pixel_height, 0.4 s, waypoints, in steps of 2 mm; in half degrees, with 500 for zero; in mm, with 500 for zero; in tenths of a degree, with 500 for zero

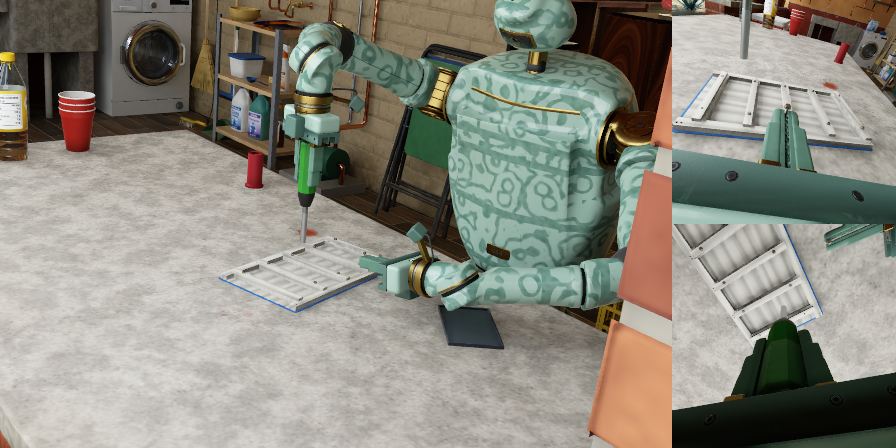R -14 432 1444, 0 100 1, 59 0 -81, 31. L 109 577 1416, -70 15 70, 71 0 70, 2. Base. Camera 1415, 3 34 94, 100 -9 0

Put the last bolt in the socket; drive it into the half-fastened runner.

R324173496500415499490 L367261419501500500498 B500500500
